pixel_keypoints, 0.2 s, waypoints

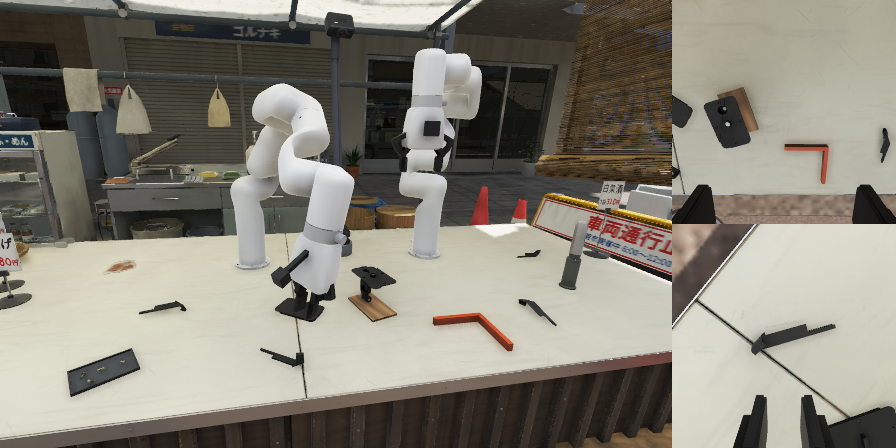R -62 166 700, -23 94 27, -76 -34 55, 24. L 226 -152 893, -2 96 29, 98 -3 18, 89. Camera 491, 2 -96 -29

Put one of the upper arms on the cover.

R483553489474640482464622495 L587344500
